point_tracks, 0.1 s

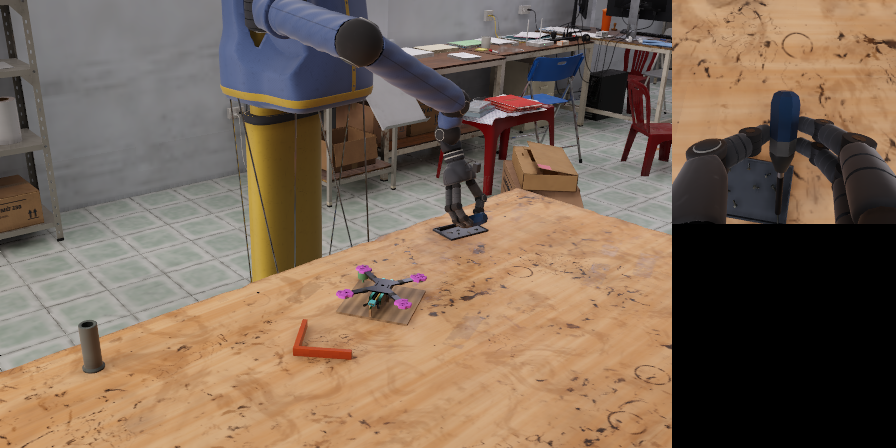R 402 -16 2164, 27 96 1, -80 23 -55, 28, tips 0 -27 176, 15 24 178, -15 24 178. Base. Camera 893, 0 -93 -38
0: (459.5, 178.7, 2.163)
1: (475.8, 215.8, 2.177)
2: (464.5, 219.4, 2.151)
3: (0.000, -0.027, 0.176)
4: (0.015, 0.024, 0.178)
5: (-0.015, 0.024, 0.178)
base: (0.000, 0.000, 0.000)

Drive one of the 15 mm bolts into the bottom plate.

0: (457.4, 179.1, 2.157)
1: (471.2, 217.3, 2.165)
2: (462.7, 219.5, 2.149)
3: (0.000, -0.004, 0.168)
4: (0.015, 0.006, 0.171)
5: (-0.015, 0.005, 0.171)
